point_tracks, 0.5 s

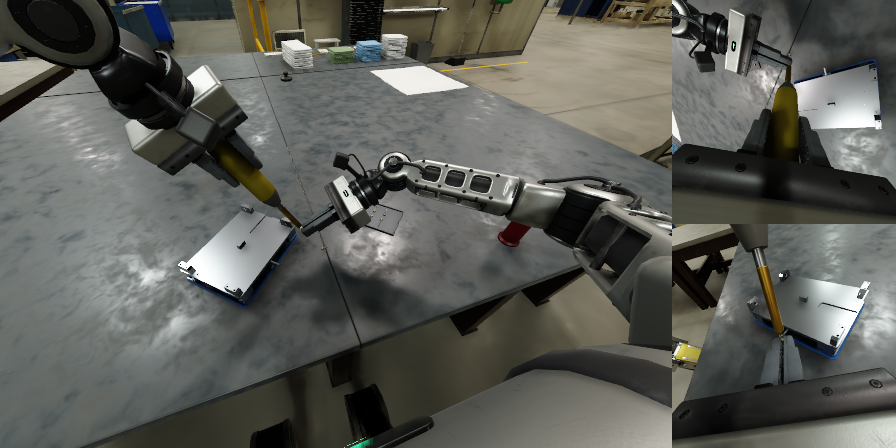R -59 10 486, -83 53 15, -32 -69 65, 2. L -140 -82 348, 25 33 91, -79 61 0, 34. Base. Head -18 47. Camera 457, 0 -68 -73
0: (355.7, 196.0, 0.468)
1: (308.1, 231.4, 0.479)
2: (305.5, 223.9, 0.493)
10: (168.7, 104.5, 0.239)
11: (226.9, 179.2, 0.348)
12: (255.5, 157.2, 0.348)
base: (0.000, 0.000, 0.000)
head: (-0.317, 0.818)

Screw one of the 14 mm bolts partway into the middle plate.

0: (354.6, 193.7, 0.462)
1: (306.5, 230.0, 0.472)
2: (303.6, 221.7, 0.488)
10: (167.8, 103.6, 0.238)
11: (235.6, 171.8, 0.347)
12: (246.2, 163.5, 0.347)
head: (-0.316, 0.818)
